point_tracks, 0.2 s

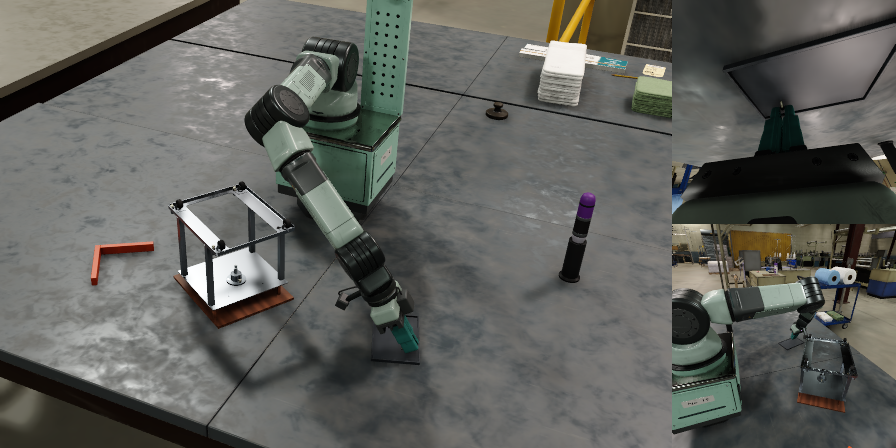R 146 238 1532, 45 79 41, 14 -52 84, 6. Camera 1026, 4 -85 -53
0: (382.6, 297.3, 1.483)
1: (408.2, 347.1, 1.521)
2: (409.0, 338.6, 1.543)

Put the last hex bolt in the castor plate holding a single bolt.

0: (382.7, 297.3, 1.484)
1: (408.1, 347.9, 1.520)
2: (409.1, 338.1, 1.545)
